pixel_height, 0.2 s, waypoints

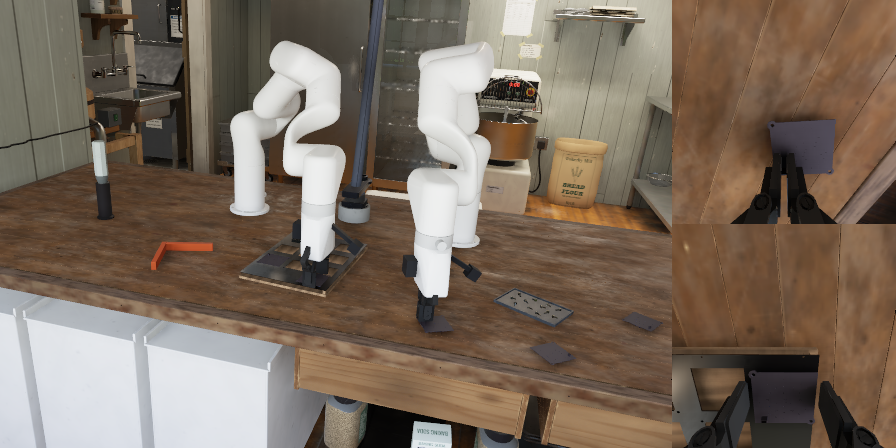R -17 564 1194, 0 100 0, -35 0 -94, 69. L 219 572 1056, 0 100 0, 13 0 -99, 5. Camera 604, 2 35 94, 100 -5 0

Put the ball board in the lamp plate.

R315265054500500500460 L424308030500500500495
